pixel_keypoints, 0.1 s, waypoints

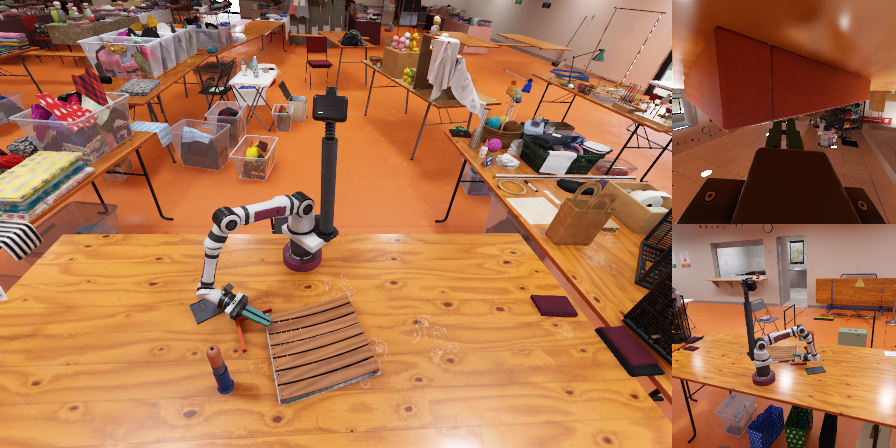R -234 330 1049, 91 40 -14, 38 -63 68, 6. Camera 979, 5 -78 -62

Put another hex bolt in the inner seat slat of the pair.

R400622502429648504432641498
